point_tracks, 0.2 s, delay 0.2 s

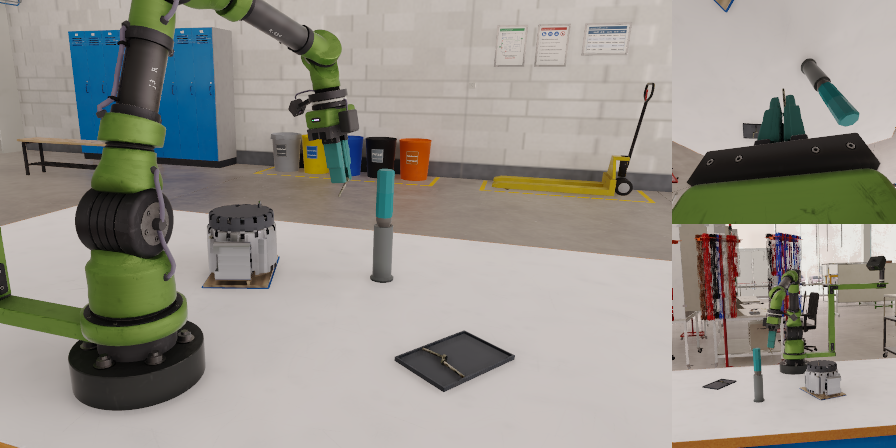R 9 -89 946, 16 96 25, 54 -29 79, 8. Camera 383, 1 -97 -26
0: (329.3, 108.3, 0.916)
1: (335.6, 176.1, 0.934)
2: (343.8, 172.7, 0.957)

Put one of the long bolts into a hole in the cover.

0: (274.8, 117.1, 0.988)
1: (294.6, 176.6, 0.987)
2: (300.5, 174.7, 1.004)
